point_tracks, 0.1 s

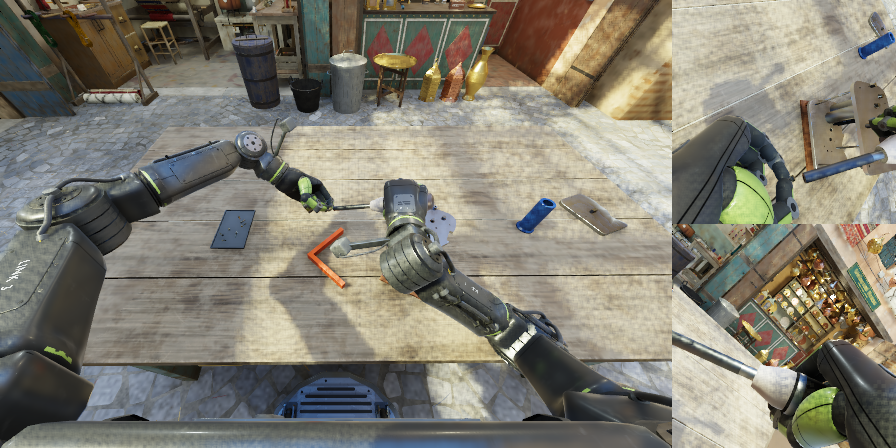R 127 -41 521, 21 5 98, 0 -100 6, 0, tips 15 41 122, 21 47 124, 5 48 122, -12 47 122, -27 88 110. L -16 -26 559, 57 79 -20, -48 12 -87, 0, tips 18 -39 106, 19 -51 108, 7 -45 63, -11 -43 56, -22 -42 51. Base. Head 0 50. Camera 568, 0 -64 -77
0: (395.0, 195.1, 0.404)
1: (393.2, 208.9, 0.520)
2: (393.1, 199.8, 0.521)
3: (0.015, 0.041, 0.122)
4: (0.021, 0.047, 0.124)
5: (0.005, 0.048, 0.122)
6: (-0.012, 0.047, 0.122)
7: (-0.027, 0.088, 0.110)
10: (300.3, 173.6, 0.584)
11: (325.9, 212.4, 0.551)
12: (330.2, 211.6, 0.568)
13: (0.018, -0.039, 0.106)
14: (0.019, -0.051, 0.108)
15: (0.007, -0.045, 0.063)
16: (-0.011, -0.043, 0.056)
17: (-0.022, -0.042, 0.051)
base: (0.000, 0.000, 0.000)
head: (0.001, 0.872)

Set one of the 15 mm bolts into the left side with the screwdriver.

0: (395.1, 194.7, 0.403)
1: (393.3, 208.8, 0.519)
2: (393.2, 199.6, 0.520)
3: (0.023, 0.064, 0.112)
4: (0.018, 0.024, 0.110)
5: (0.005, 0.046, 0.121)
7: (-0.027, 0.088, 0.109)
10: (301.9, 173.0, 0.578)
11: (327.9, 212.2, 0.544)
12: (332.2, 211.5, 0.562)
13: (0.019, -0.043, 0.103)
14: (0.019, -0.049, 0.107)
16: (-0.011, -0.044, 0.056)
17: (-0.021, -0.042, 0.051)
